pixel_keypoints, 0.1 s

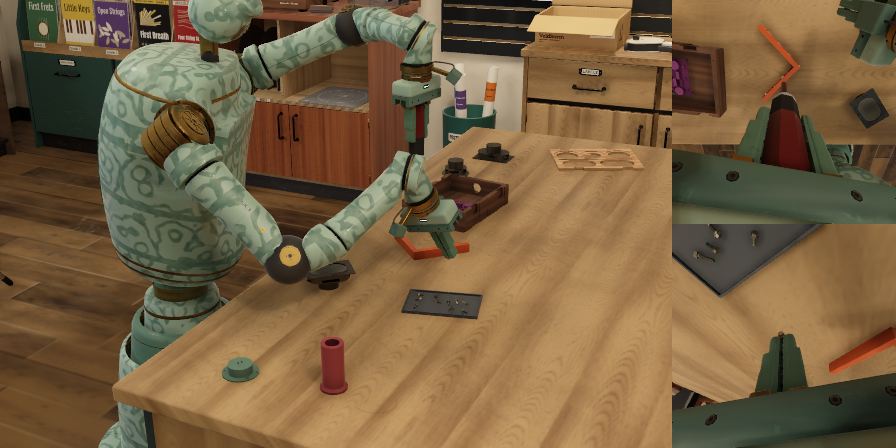R 233 56 1924, 45 74 49, -75 2 66, 2. L 172 -191 1997, 3 93 38, -67 30 -68, 31. Base. Camera 855, -3 -93 -38

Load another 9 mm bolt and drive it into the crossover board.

R579473507610530511603533507 L579281500574367502584360498
